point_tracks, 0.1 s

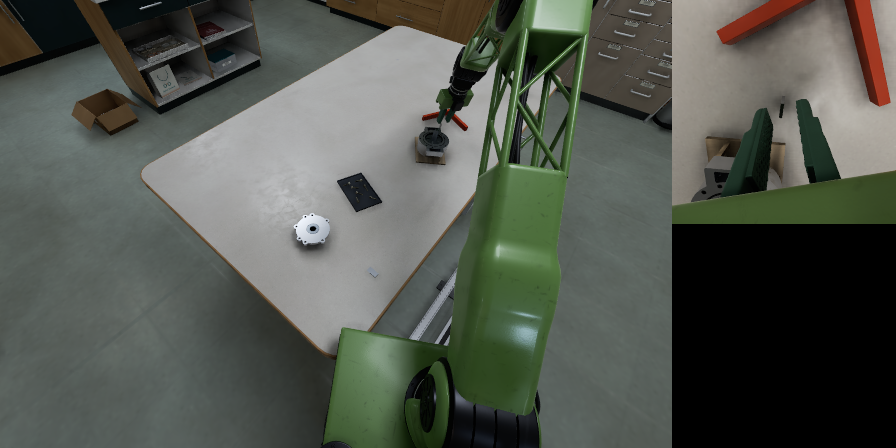R 423 -405 1119, -3 43 90, 98 -16 11, 25. Base. Head 10 55. Camera 724, 0 -57 -82
0: (454.1, 95.4, 1.010)
1: (436.2, 121.4, 1.116)
2: (447.0, 120.0, 1.121)
base: (0.000, 0.000, 0.000)
head: (0.174, 0.959)

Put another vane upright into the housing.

0: (452.7, 93.7, 1.011)
1: (435.8, 120.6, 1.116)
2: (447.3, 120.3, 1.117)
